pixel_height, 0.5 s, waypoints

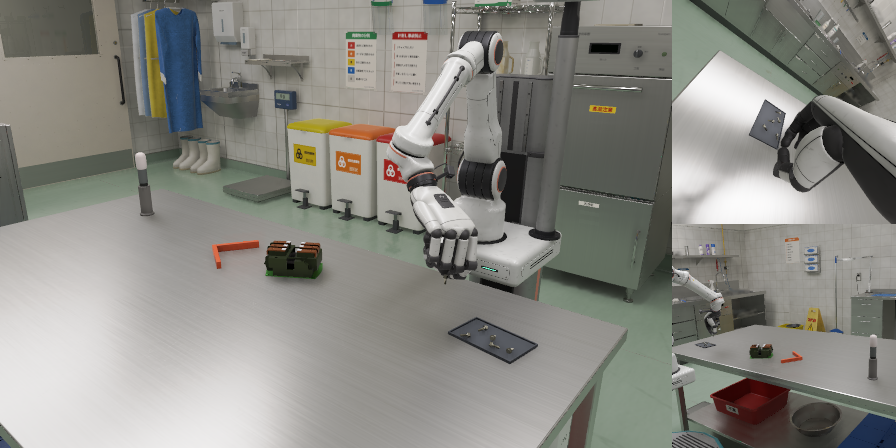R 230 501 1096, -7 100 -7, 54 -3 -84, 0, tips 25 55 154, 26 78 157, 9 62 101, -14 58 90, -30 56 81. Base. Camera 598, 0 33 95, 100 1 0

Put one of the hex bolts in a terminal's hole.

R396257113501512500500t500501500i500498499m500500500r500500500l500500500 B500500500
